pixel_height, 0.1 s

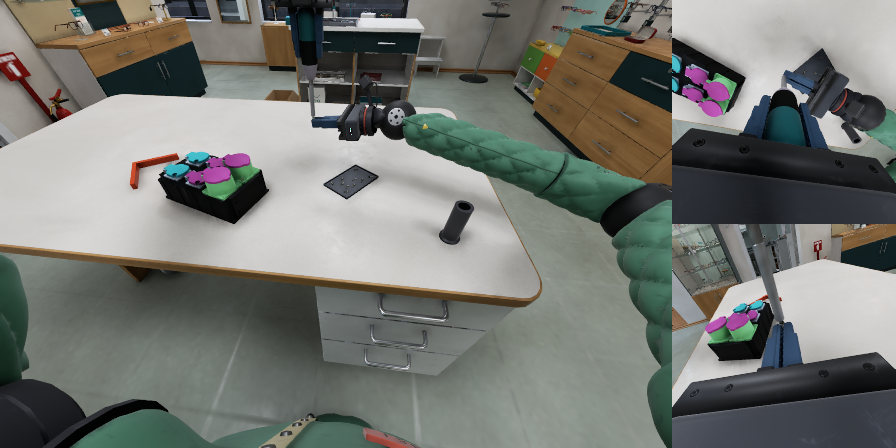R -50 282 647, -95 14 28, 29 0 96, 2. L -60 124 649, 0 100 0, 99 0 -12, 36. Base. Camera 455, 0 72 70, 100 0 0

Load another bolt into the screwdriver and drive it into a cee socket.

R316121173500500500501 L308050329500500500494 B500500500
